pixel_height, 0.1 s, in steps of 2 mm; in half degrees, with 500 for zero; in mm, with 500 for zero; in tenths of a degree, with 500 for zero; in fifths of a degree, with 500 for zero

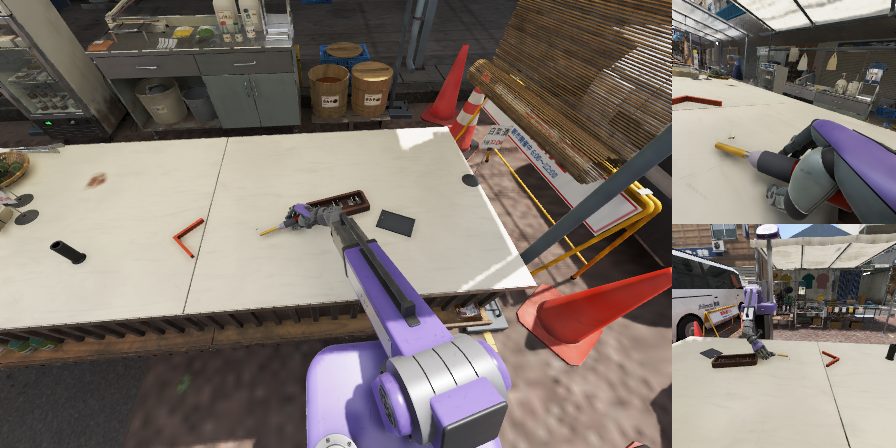R -183 866 637, -57 82 -6, -50 -28 82, 36, tips 14 22 122, 20 75 124, 4 72 123, -12 70 120, -27 71 108. Base. Head -5 54. Camera 1653, 0 81 59, 100 0 0

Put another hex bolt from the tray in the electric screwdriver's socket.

R290221393500500500504t501498500i501500499m500503500r500505500l499506499 B500500500
